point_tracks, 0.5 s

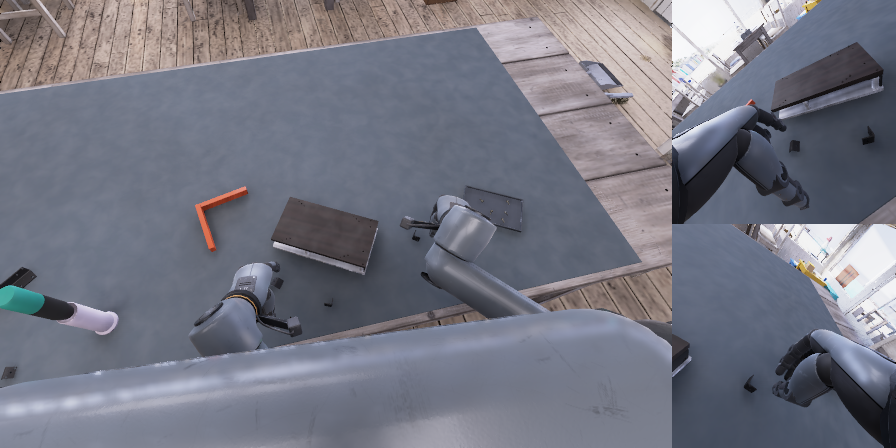R 227 8 713, 0 46 89, 37 -83 42, 10, tips 17 34 124, 25 60 124, 6 60 124, -13 40 67. L -133 142 639, 6 46 89, 11 88 -46, 65, tips 17 9 123, 29 -101 124, 6 -44 75, -13 -40 66. Base. Camera 693, 0 -46 -89
0: (451.9, 199.0, 0.606)
1: (432.6, 232.0, 0.706)
2: (435.7, 221.1, 0.719)
3: (0.017, 0.034, 0.124)
4: (0.025, 0.060, 0.124)
5: (0.006, 0.060, 0.124)
6: (-0.013, 0.040, 0.067)
10: (253.0, 273.9, 0.532)
11: (270.4, 313.3, 0.619)
12: (269.7, 272.8, 0.658)
13: (0.017, 0.009, 0.123)
14: (0.029, -0.101, 0.124)
15: (0.006, -0.044, 0.075)
16: (-0.013, -0.040, 0.066)
base: (0.000, 0.000, 0.000)

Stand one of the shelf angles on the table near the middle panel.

0: (451.6, 198.9, 0.606)
1: (432.4, 231.9, 0.706)
2: (435.4, 221.1, 0.719)
3: (0.017, 0.034, 0.123)
4: (0.025, 0.060, 0.125)
5: (0.006, 0.060, 0.125)
10: (217.3, 257.6, 0.564)
11: (256.3, 290.0, 0.646)
12: (257.9, 267.9, 0.672)
13: (0.017, -0.016, 0.123)
14: (0.026, -0.076, 0.125)
